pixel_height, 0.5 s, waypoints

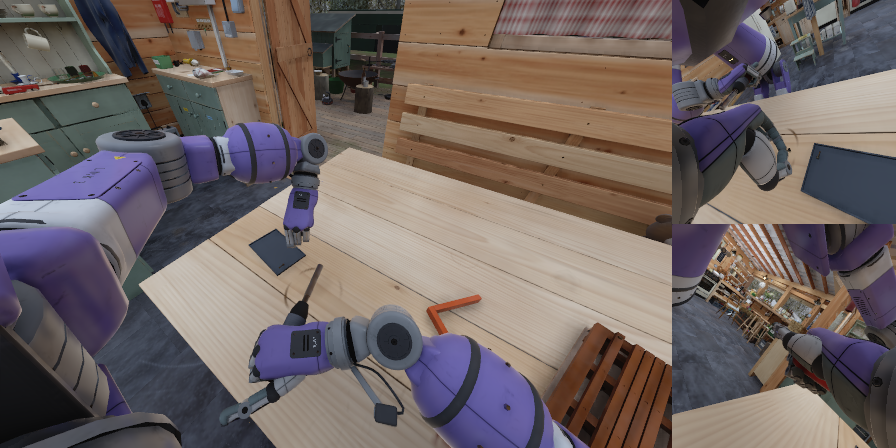R -121 411 92, -59 81 -1, -81 -59 -8, 0, tips 67 94 80, 21 33 68, 5 33 68, -11 32 65. L -102 417 373, -10 99 -4, 4 5 100, 0, tips 18 -41 106, 19 -53 108, 6 -45 63, -10 -43 56. Base. Head 36 43. Camera 502, 0 69 73, 100 0 0

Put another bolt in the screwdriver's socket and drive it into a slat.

R258374092501500499500t497502500i500501497m500503492r500504493 L307237110507450507500t501495498i501505497m500500500r500500501 B500500500 E500500
